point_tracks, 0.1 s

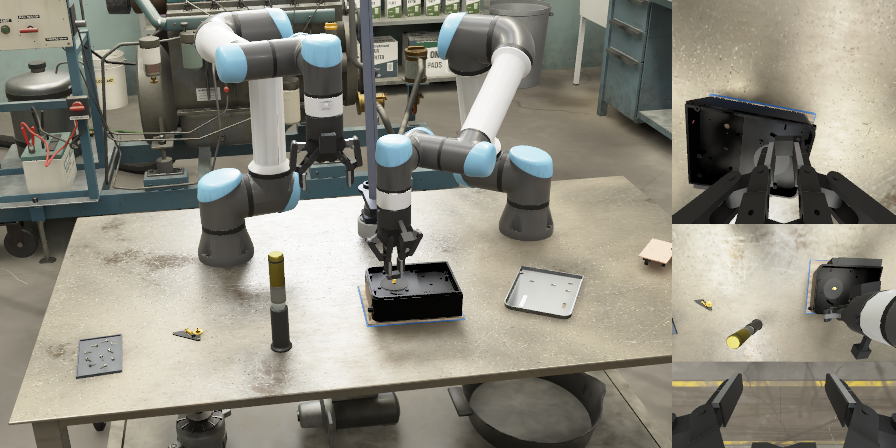R -19 -85 1739, 3 91 42, 99 -8 11, 85. L 131 91 1909, 4 90 43, -96 15 -24, 18. Camera 1045, -3 -90 -43
0: (323.6, 125.5, 1.688)
1: (300.0, 183.3, 1.733)
2: (350.9, 179.4, 1.745)
10: (393.0, 214.8, 1.858)
11: (385.3, 264.6, 1.904)
12: (401.4, 261.9, 1.913)

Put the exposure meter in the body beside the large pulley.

0: (323.5, 125.5, 1.688)
1: (300.0, 183.3, 1.733)
2: (350.8, 179.3, 1.745)
10: (387.1, 222.1, 1.870)
11: (380.7, 270.5, 1.919)
12: (393.3, 269.5, 1.922)
